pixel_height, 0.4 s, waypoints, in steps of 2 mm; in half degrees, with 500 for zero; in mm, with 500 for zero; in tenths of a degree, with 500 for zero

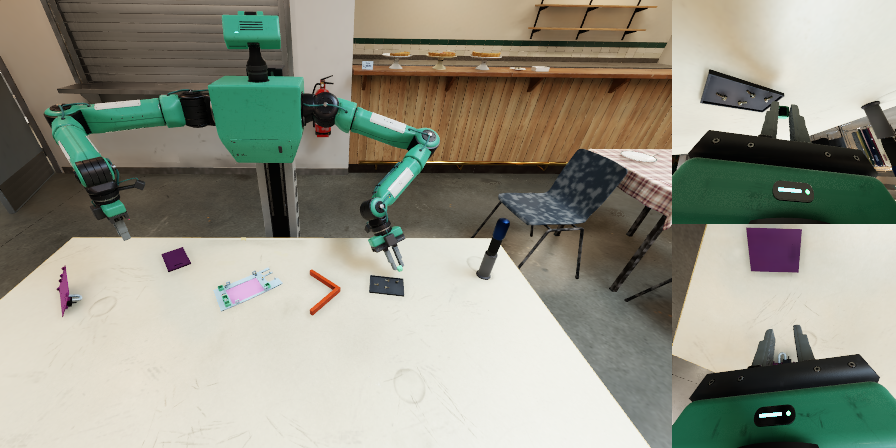R -653 568 768, 0 100 0, 74 0 -67, 28. L 219 700 783, 42 79 -44, 89 -25 38, 16. Base. Camera 1510, 1 56 83, 100 -1 0

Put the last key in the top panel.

R122233471500500500500 L372292407518546471484 B500500500
